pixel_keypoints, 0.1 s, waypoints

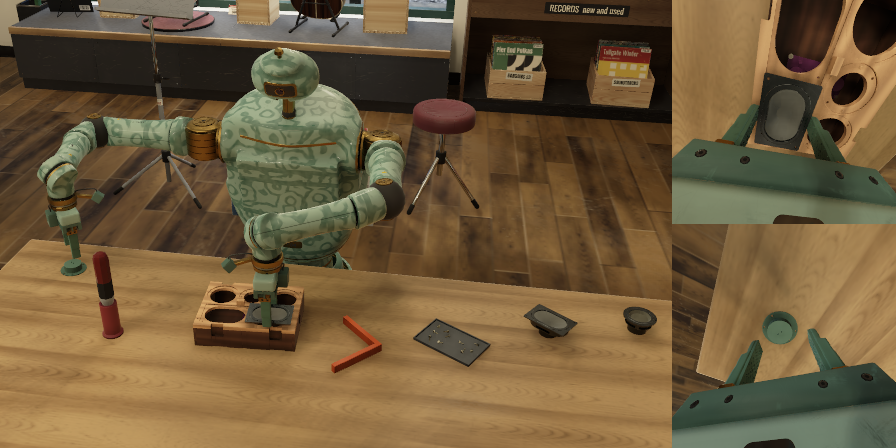R -680 59 1918, -1 87 50, 52 43 -74, 64. L -150 196 1683, -1 86 51, 9 -51 86, 68. Base. Camera 1089, 1 -87 -50

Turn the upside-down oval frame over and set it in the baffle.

R229472500 L431562500435612498430644503 B500500500
